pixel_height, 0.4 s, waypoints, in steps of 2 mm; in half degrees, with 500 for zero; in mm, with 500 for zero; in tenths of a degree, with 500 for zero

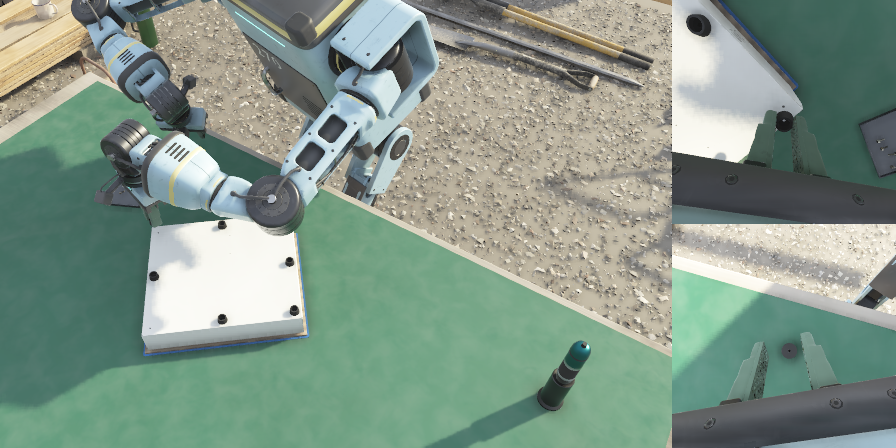R -366 1001 1167, 4 87 50, 100 0 -7, 36. L -390 949 834, 0 100 0, -66 0 75, 17. Base. Camera 1819, 0 76 65, 100 0 0

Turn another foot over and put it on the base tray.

R192133408500500500500 L153217434500500500483
